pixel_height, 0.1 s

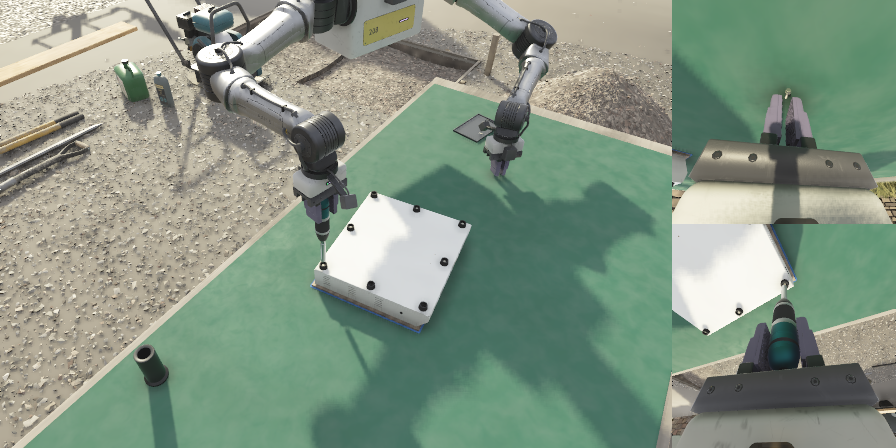R -33 639 689, 1 100 -1, -73 0 -68, 31. L 479 855 1095, 1 100 -9, 98 1 18, 10. Base. Camera 878, 0 70 71, 100 1 0

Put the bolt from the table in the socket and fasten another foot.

R320202256500500500469 L497171012500499500501 B500500500
